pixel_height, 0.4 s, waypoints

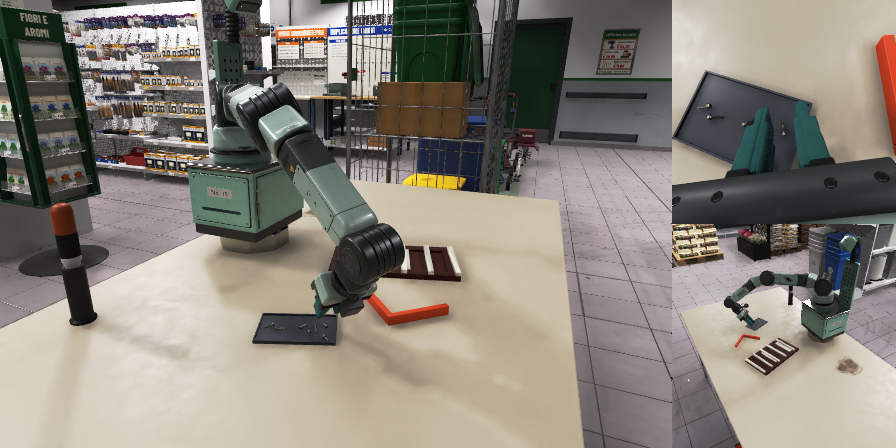R -14 405 723, -29 73 61, 90 -1 44, 24. Camera 450, 0 32 95, 100 0 0

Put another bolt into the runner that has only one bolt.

R324314028500497500485
